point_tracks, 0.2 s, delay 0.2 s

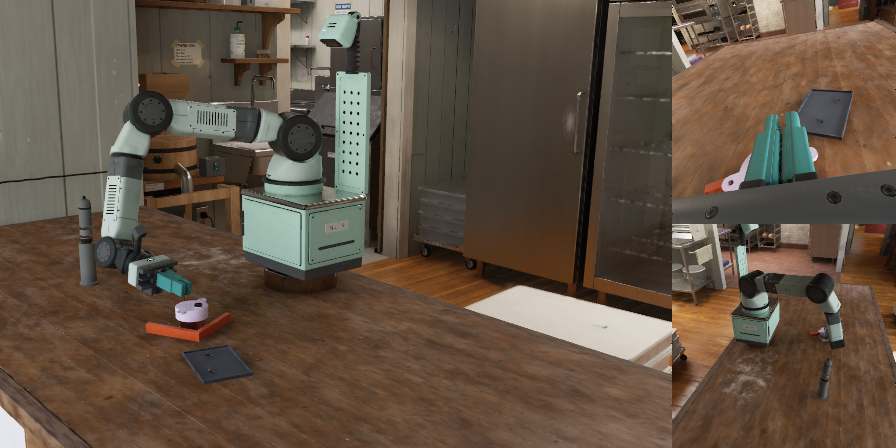R -320 134 1579, 78 30 -55, -61 17 -78, 6. Camera 597, 1 -97 -23
0: (145.1, 267.6, 1.644)
1: (186.7, 285.4, 1.589)
2: (177.1, 288.3, 1.568)

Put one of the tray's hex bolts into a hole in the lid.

0: (165.0, 270.3, 1.669)
1: (206.4, 287.9, 1.613)
2: (197.9, 290.6, 1.595)
